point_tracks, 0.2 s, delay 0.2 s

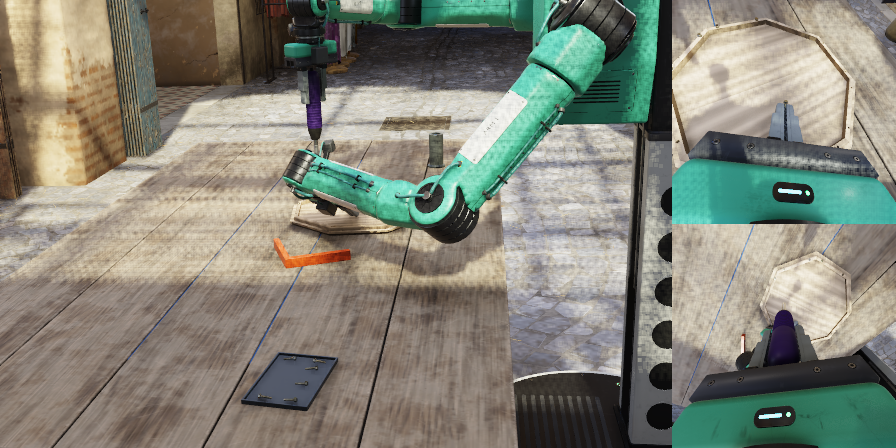R -51 -283 1890, 5 95 31, 81 -21 54, 33. L 38 -31 1899, 50 37 78, 80 15 -58, 2. Base. Camera 589, -5 -95 -31
0: (309.3, 41.6, 1.853)
1: (302.4, 97.8, 1.876)
2: (322.2, 94.6, 1.904)
10: (324.9, 187.8, 1.805)
11: (355.9, 210.0, 1.893)
12: (348.1, 208.7, 1.905)
base: (0.000, 0.000, 0.000)

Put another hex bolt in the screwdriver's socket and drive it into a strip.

0: (336.4, 39.4, 1.804)
1: (331.0, 96.9, 1.829)
2: (347.2, 94.1, 1.852)
10: (318.5, 192.4, 1.788)
11: (354.1, 197.9, 1.880)
12: (346.8, 196.7, 1.892)
